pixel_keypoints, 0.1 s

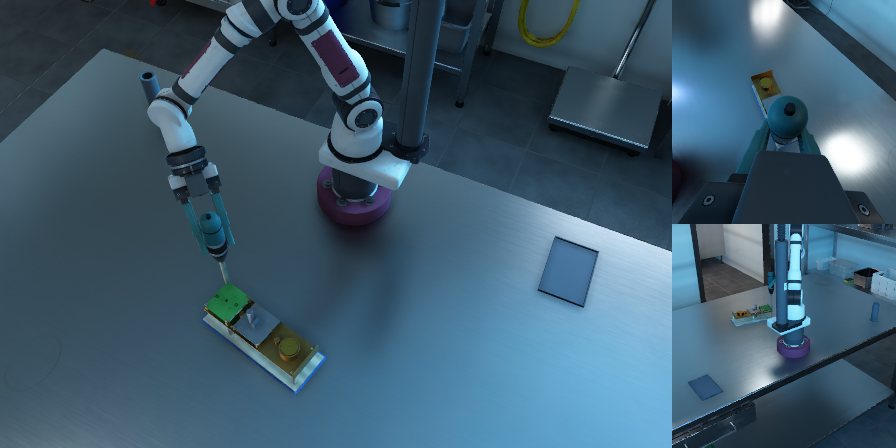R -213 34 1097, 26 92 29, -91 33 -23, 36. Camera 1128, 0 -58 -82

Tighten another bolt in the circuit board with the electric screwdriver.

R359435503386526499375531506
